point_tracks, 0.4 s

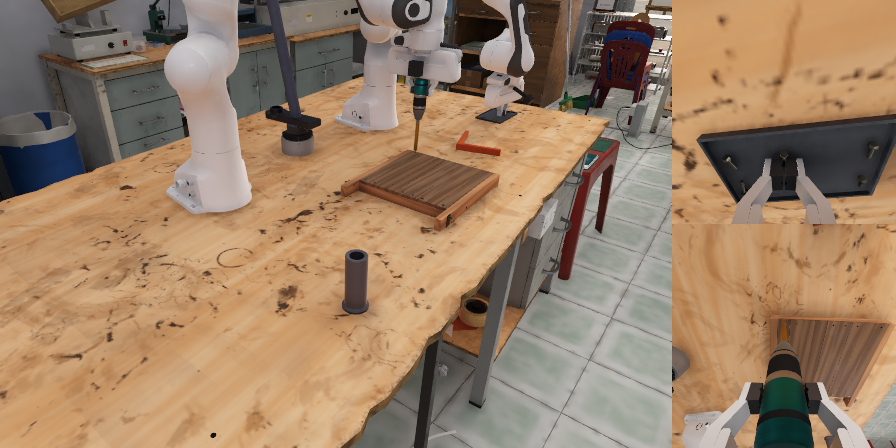R 228 -359 1322, 0 87 50, 80 30 -51, 35. L 603 -408 1794, -1 86 50, -74 33 -58, 2. Camera 560, 0 -87 -50
0: (424.3, 42.0, 1.263)
1: (411.0, 87.4, 1.337)
2: (429.4, 90.7, 1.308)
10: (506.7, 77.5, 1.734)
11: (499.0, 111.5, 1.788)
12: (502.3, 110.3, 1.801)

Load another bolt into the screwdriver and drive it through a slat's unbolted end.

0: (423.8, 43.4, 1.265)
1: (416.3, 89.7, 1.329)
2: (423.0, 90.9, 1.319)
10: (507.7, 67.6, 1.713)
11: (499.8, 102.4, 1.766)
12: (503.4, 101.2, 1.779)
